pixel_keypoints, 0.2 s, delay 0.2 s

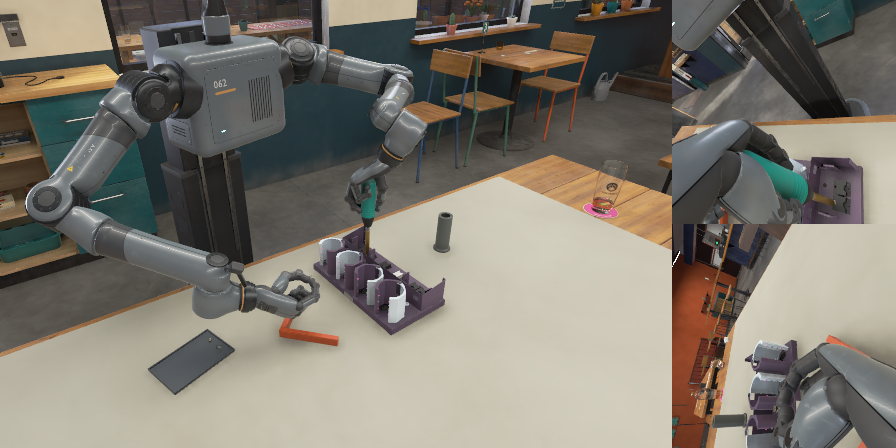R -53 125 1016, 64 -46 62, 68 71 -18, 0, tips 18 39 107, 24 51 109, 6 44 68, -13 42 60. L 83 -45 1151, 10 90 43, 97 0 -22, 28, tips 16 -25 123, 26 -70 124, 6 -69 124, -14 -43 56. Base. Camera 731, -1 -86 -51

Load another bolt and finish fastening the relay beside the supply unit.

R436628500472577500478587500t501502499i500498498m500500501r500500500 L528395492538463494525463491t503474492i501513497m499512495r500501501 B500500500
